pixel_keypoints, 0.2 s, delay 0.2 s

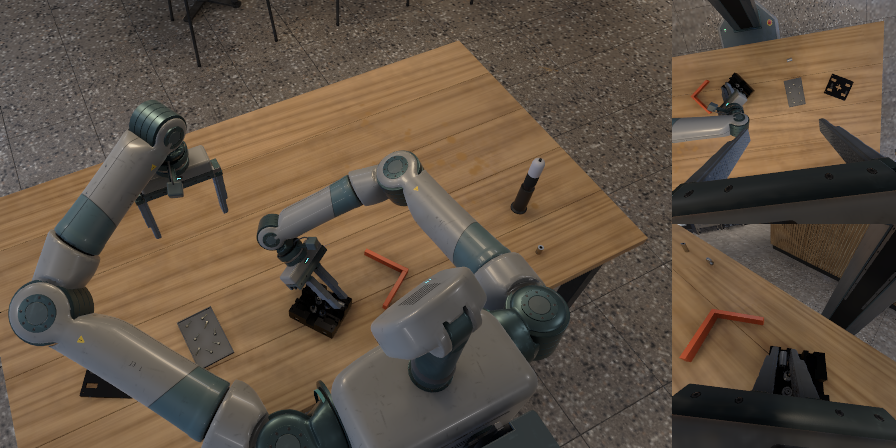R 6 195 1499, 61 68 40, -48 73 -49, 21. L -290 -12 1162, 0 56 83, -90 37 -25, 128. Base. Camera 1403, 1 -56 -83

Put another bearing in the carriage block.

R473563496 L341434500 B500500500
